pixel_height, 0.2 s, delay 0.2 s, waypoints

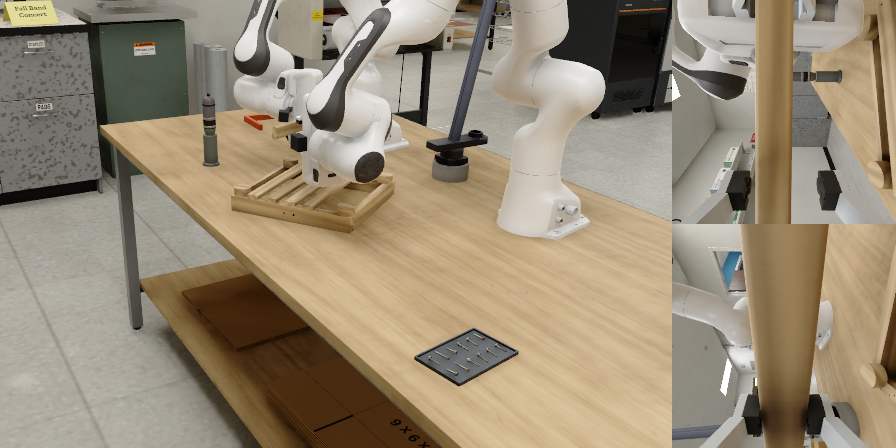R -8 450 1778, 82 6 -56, -5 100 3, 28. L -68 457 1632, -52 0 85, 0 100 0, 46. Camera 658, 1 38 92, 100 -3 0

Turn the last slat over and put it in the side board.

R340107228526497549472 L317141201497499479471
